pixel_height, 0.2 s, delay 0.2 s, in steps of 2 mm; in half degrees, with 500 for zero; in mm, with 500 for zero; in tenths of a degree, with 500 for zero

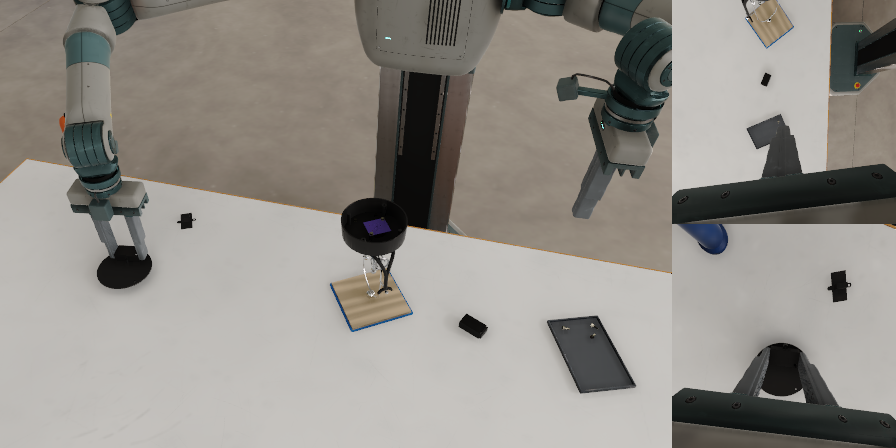R -421 833 815, 1 100 0, 100 -1 -9, 48. L 374 594 667, -4 100 4, 14 -3 99, 0. Base. Camera 1626, 0 68 73, 100 1 0

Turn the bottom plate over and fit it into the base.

R145220435489462474490 L521183524519543542500 B500500500
